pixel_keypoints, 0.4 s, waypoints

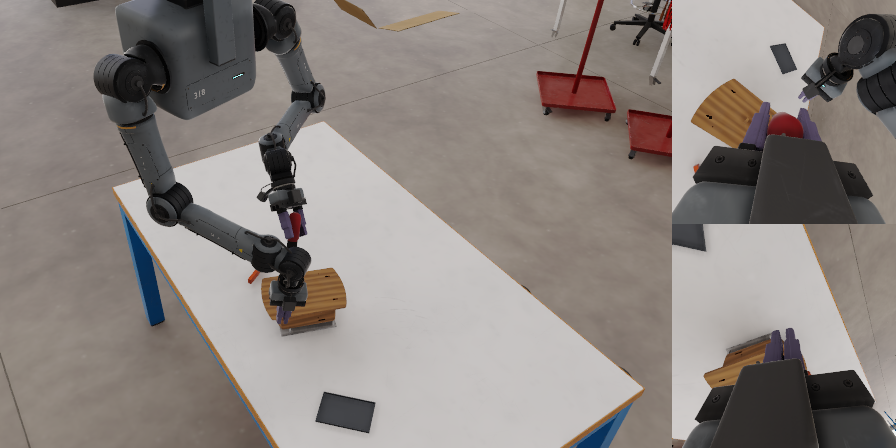R -147 257 1763, -21 74 64, -97 -6 -24, 7. L -113 25 1797, 25 96 -9, -72 12 -69, 39. Base. Camera 2277, 3 -77 -64

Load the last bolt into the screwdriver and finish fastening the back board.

R450580519455624519442625518 L464436498468499519475498501 B500500500
